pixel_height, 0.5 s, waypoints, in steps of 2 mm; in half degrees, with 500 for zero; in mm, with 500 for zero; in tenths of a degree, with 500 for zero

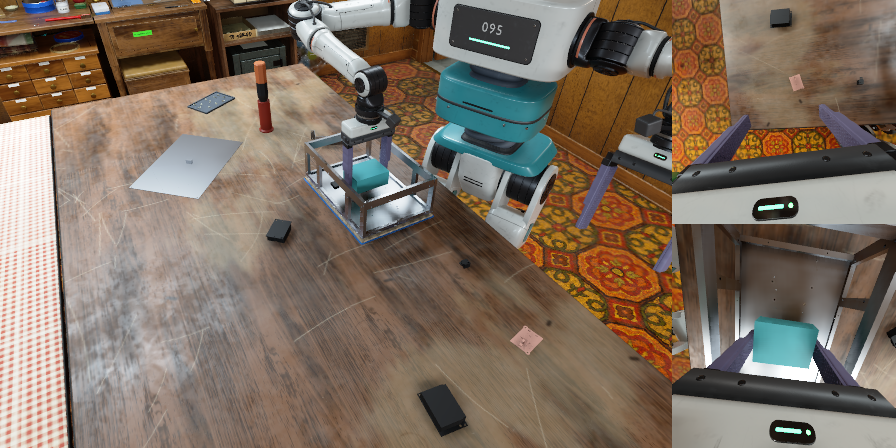R 80 694 1015, 0 100 0, -87 0 -49, 97. L 478 524 571, -20 95 -23, -51 10 86, 128. Base. Camera 1522, 0 65 76, 100 0 0

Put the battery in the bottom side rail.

R365175412500499500490 L620240499 B500500500
